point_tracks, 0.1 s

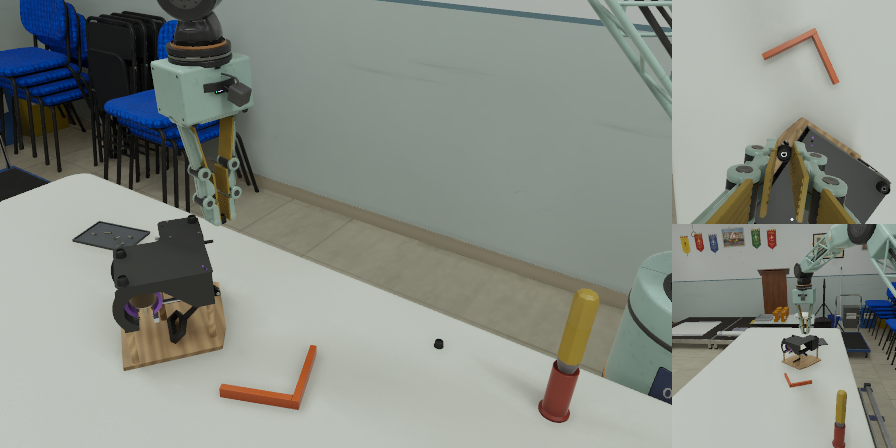R -191 -27 918, 1 87 50, -70 36 -62, 16. Base. Camera 1461, 2 -87 -49
0: (209.4, 137.1, 0.858)
1: (226.9, 202.7, 0.929)
2: (208.9, 210.2, 0.907)
base: (0.000, 0.000, 0.000)

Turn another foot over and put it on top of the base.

0: (189.5, 156.8, 0.854)
1: (205.9, 222.0, 0.923)
2: (190.2, 228.4, 0.905)
